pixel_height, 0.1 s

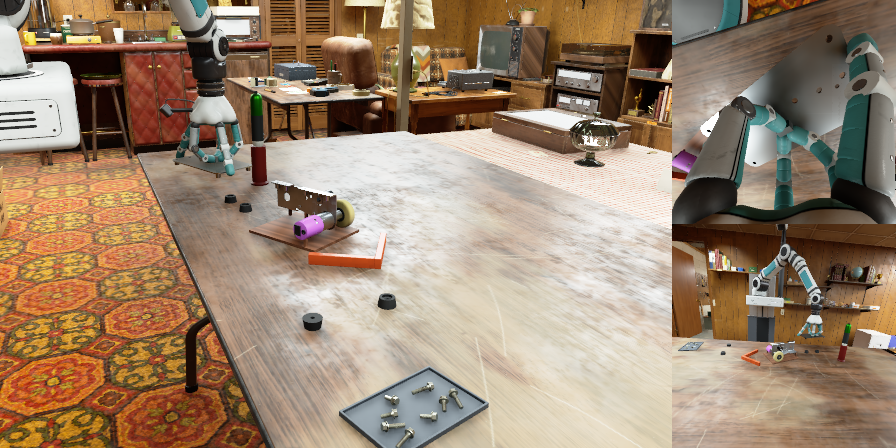R -271 327 1289, 0 100 0, 70 0 72, 6, tips 0 -10 132, 97 -31 141, 7 10 133, -7 9 133, -98 -31 141. Base. Camera 437, 0 35 94, 100 0 0

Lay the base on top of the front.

R232154131500498500494t500509493i494502504m493490490r511492490l498499499 B500500500
